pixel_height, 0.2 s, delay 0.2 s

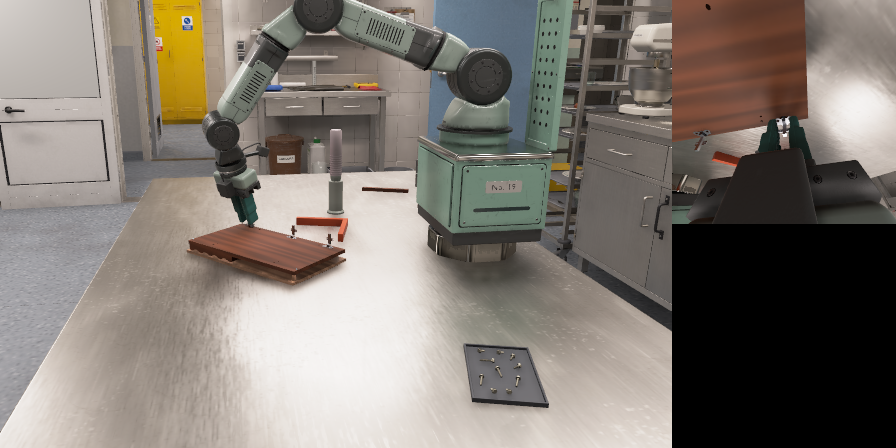R -206 388 1340, 19 94 27, -80 -1 61, 17. Camera 443, 0 29 96, 100 0 0

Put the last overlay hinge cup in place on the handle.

R246216054500500500494
